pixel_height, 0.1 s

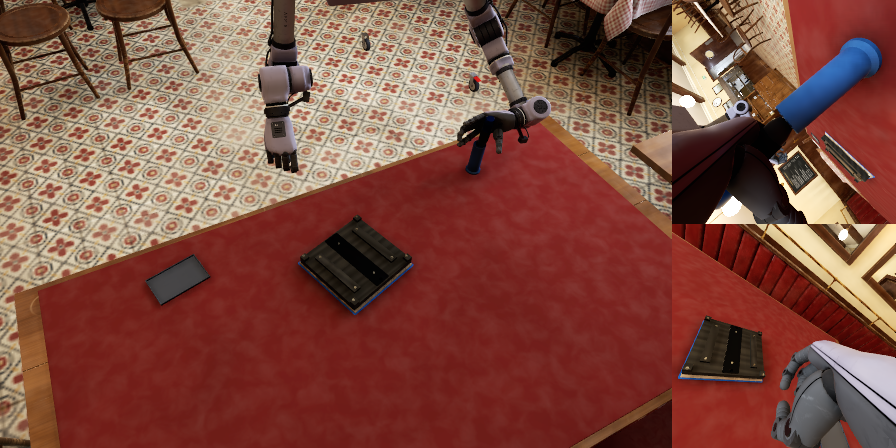R -122 973 1002, -1 100 0, 18 0 -98, 5, tips 15 32 108, 22 61 109, 5 44 74, -11 40 66, -27 38 59. L 425 1048 1169, -49 3 -87, 86 -12 -49, 96, tips 15 12 123, 26 -105 125, 5 -106 125, -16 -105 122, -39 -100 104. Base. Camera 1205, 0 77 64, 100 0 0

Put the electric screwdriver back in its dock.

R288166232500500500501t500500500i500500500r500500500l500500500 L480142157500500500500t500500501i500500500m500500500r500499500l499498499
